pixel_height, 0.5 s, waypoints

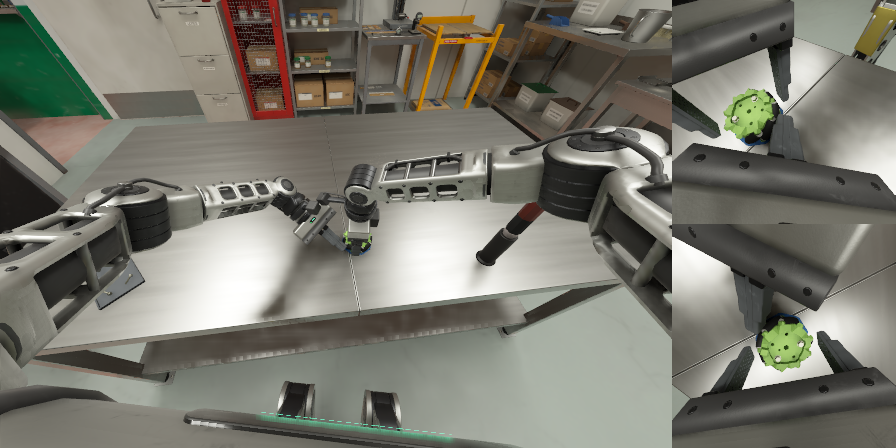R 55 481 363, 2 98 18, 9 -18 98, 88. L 13 500 342, 72 60 -36, -65 40 -64, 0. Base. Head 5 50. Camera 520, 0 77 64, 100 0 0

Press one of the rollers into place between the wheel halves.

R355233039500502500500 L340245020500500500500
